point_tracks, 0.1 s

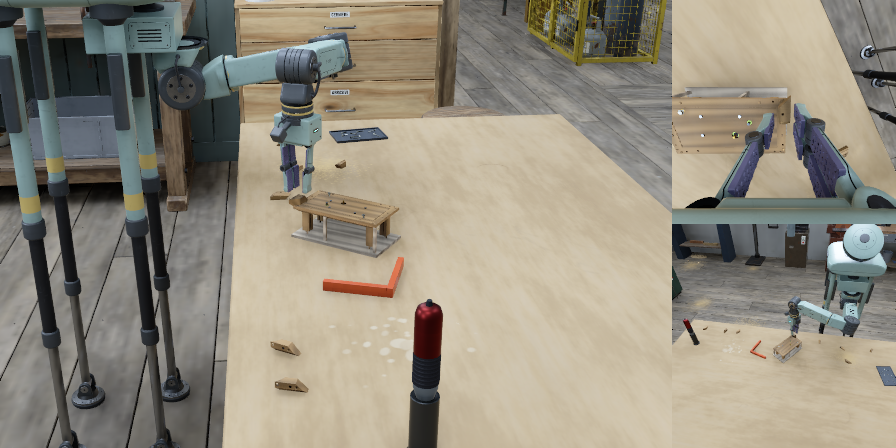R -77 -87 1770, 0 91 42, -86 -21 46, 25. Base. Camera 760, 0 -91 -41
0: (297.0, 126.4, 1.720)
1: (307.4, 183.5, 1.760)
2: (289.2, 179.4, 1.780)
base: (0.000, 0.000, 0.000)

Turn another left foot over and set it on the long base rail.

0: (296.9, 123.8, 1.719)
1: (307.3, 181.0, 1.759)
2: (289.0, 177.0, 1.779)
